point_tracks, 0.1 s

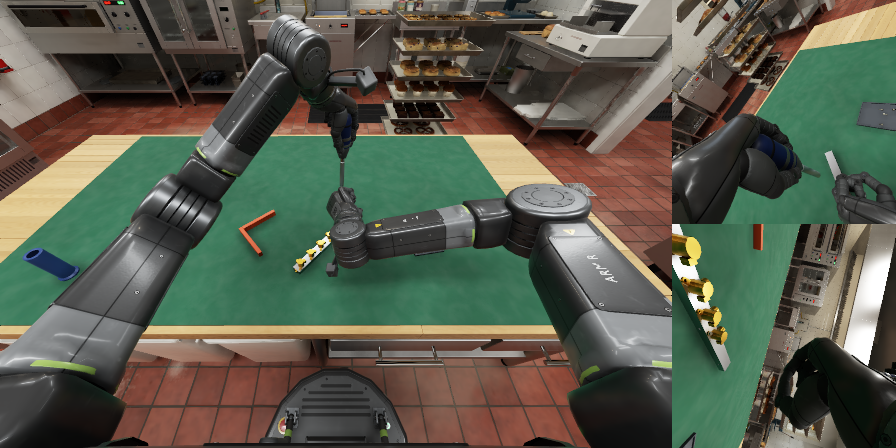R 53 -50 620, 56 -21 80, -74 -55 37, 0, tips 18 43 107, 19 52 108, 7 45 63, -10 43 56, -22 42 51. L 16 -186 525, 1 64 77, -51 67 -54, 21, tips 21 -29 124, 24 -66 125, 5 -64 125, -10 -44 56, -21 -42 51. Base. Head 0 46. Camera 591, 0 -65 -76
0: (329.0, 212.4, 0.524)
1: (357.0, 206.7, 0.616)
2: (351.4, 202.9, 0.624)
3: (0.018, 0.043, 0.107)
4: (0.019, 0.052, 0.108)
5: (0.007, 0.045, 0.063)
6: (-0.010, 0.043, 0.056)
7: (-0.022, 0.042, 0.051)
10: (342.2, 87.1, 0.432)
11: (337.3, 147.9, 0.514)
12: (345.9, 139.5, 0.536)
13: (0.021, -0.029, 0.124)
14: (0.024, -0.066, 0.125)
15: (0.005, -0.064, 0.125)
16: (-0.010, -0.044, 0.056)
17: (-0.021, -0.042, 0.051)
base: (0.000, 0.000, 0.000)
head: (0.000, 0.797)

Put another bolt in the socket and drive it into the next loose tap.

0: (344.6, 203.4, 0.515)
1: (364.5, 210.2, 0.619)
2: (359.0, 206.0, 0.627)
3: (0.020, 0.056, 0.097)
4: (0.022, 0.039, 0.099)
5: (0.007, 0.045, 0.064)
6: (-0.010, 0.042, 0.057)
10: (340.8, 94.5, 0.437)
11: (337.8, 152.1, 0.522)
12: (343.0, 146.6, 0.537)
13: (0.021, -0.061, 0.111)
14: (0.021, -0.051, 0.121)
15: (0.005, -0.046, 0.116)
16: (-0.010, -0.044, 0.055)
